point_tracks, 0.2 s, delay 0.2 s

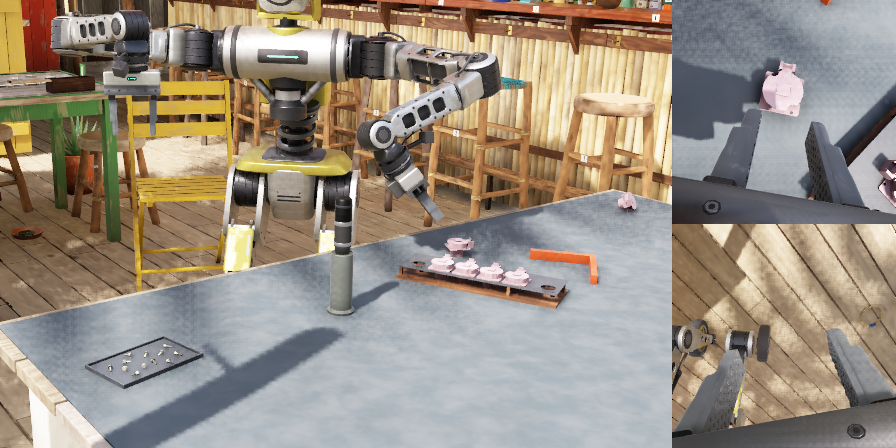R -417 -196 1814, -3 96 28, -98 3 -19, 64. L 203 -25 1820, 59 73 33, 17 29 -94, 35. Base. Camera 589, 2 -96 -29
0: (131.0, 69.5, 1.780)
1: (154.0, 128.0, 1.822)
2: (112.2, 128.3, 1.806)
10: (400.0, 167.4, 1.780)
11: (436.7, 214.8, 1.794)
12: (429.3, 207.3, 1.846)
base: (0.000, 0.000, 0.000)

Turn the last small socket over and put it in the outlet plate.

0: (130.9, 69.5, 1.781)
1: (153.9, 128.0, 1.822)
2: (112.2, 128.3, 1.806)
10: (410.9, 162.5, 1.782)
11: (439.1, 219.5, 1.779)
12: (437.1, 201.1, 1.865)
